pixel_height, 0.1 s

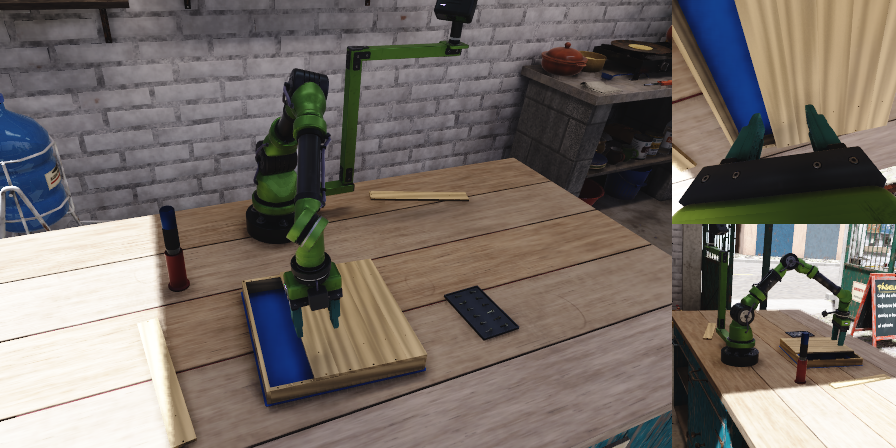R -5 659 665, 9 100 3, 95 -9 29, 58. Camera 751, 3 55 84, 100 -5 0

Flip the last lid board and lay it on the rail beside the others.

R326314097500496500505
